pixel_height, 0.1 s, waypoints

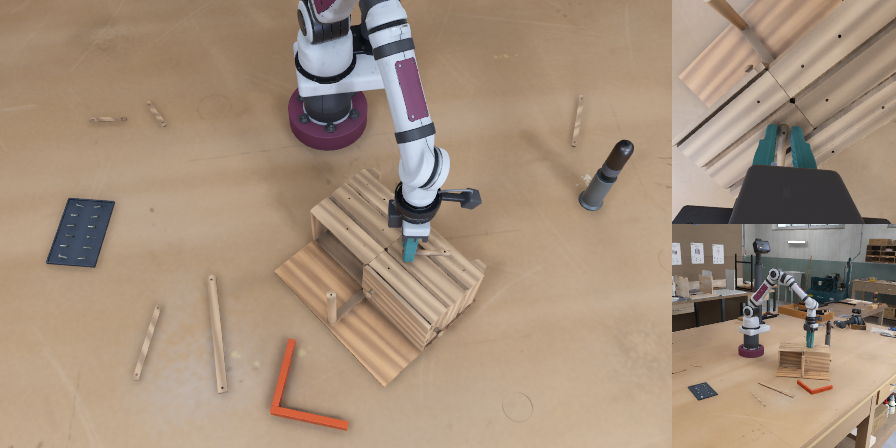R 112 953 491, 0 100 -1, 3 1 100, 16. Camera 1090, -1 87 49, 100 1 0

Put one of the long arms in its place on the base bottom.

R406245149500500500524
